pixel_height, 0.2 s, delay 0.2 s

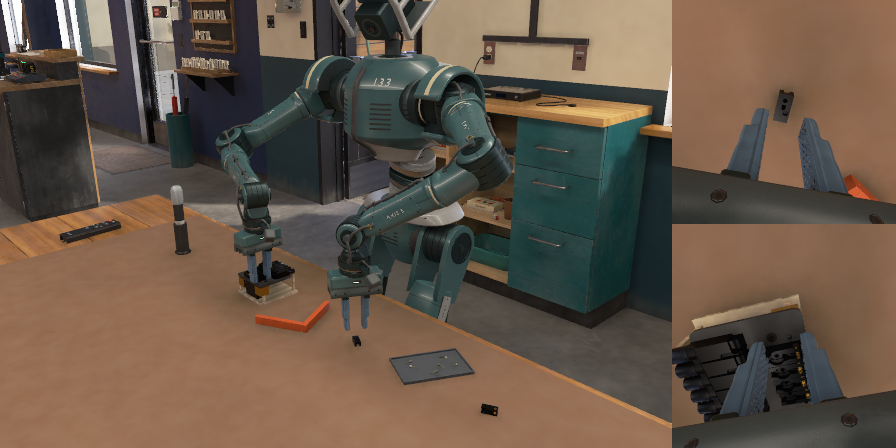R -205 655 1509, 0 100 0, -77 0 -64, 28. L 24 672 1280, 0 100 0, -98 0 -18, 27. Base. Camera 722, -1 33 94, 100 3 0

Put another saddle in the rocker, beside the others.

R259275067500500500515 B500500500
